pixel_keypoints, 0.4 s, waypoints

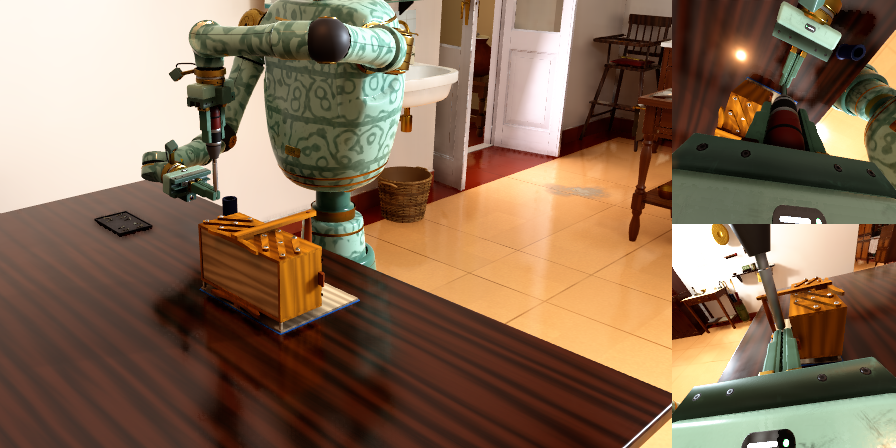R -286 -69 1802, 75 35 -55, -65 27 -71, 1. L -278 -201 1745, -1 94 35, 52 -30 80, 35. Base. Camera 757, 1 -93 -36

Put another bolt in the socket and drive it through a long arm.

R345427499380450497375452500 L375290501384365498371371503 B500499500
